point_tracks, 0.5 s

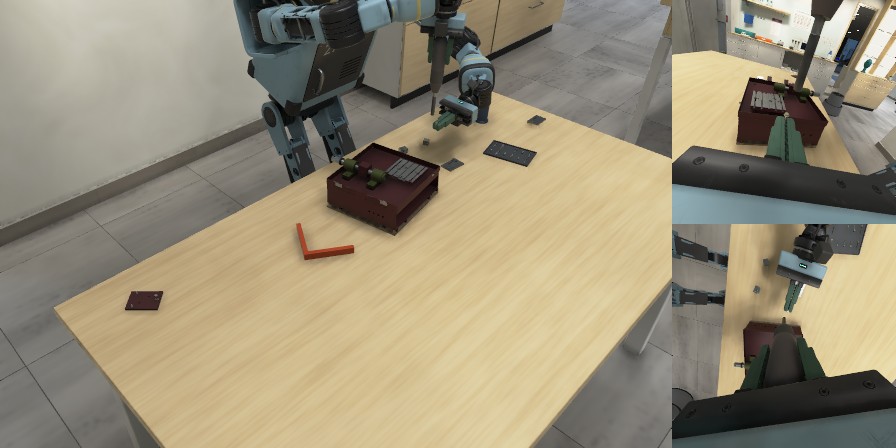R 282 -453 1597, 0 78 62, 96 18 -22, 36. L 304 -294 1740, -72 55 -44, -69 -46 56, 2. Base. Camera 1768, 0 -78 -62
0: (443.2, 13.4, 1.523)
1: (427.8, 56.3, 1.603)
2: (448.3, 58.7, 1.591)
10: (461.9, 106.0, 1.792)
11: (434.1, 123.1, 1.746)
12: (439.9, 125.8, 1.734)
base: (0.000, 0.000, 0.000)

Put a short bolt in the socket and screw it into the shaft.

0: (443.3, 12.8, 1.522)
1: (434.3, 56.5, 1.599)
2: (441.8, 57.4, 1.594)
10: (458.1, 107.8, 1.790)
11: (430.5, 122.6, 1.737)
12: (435.8, 125.0, 1.726)
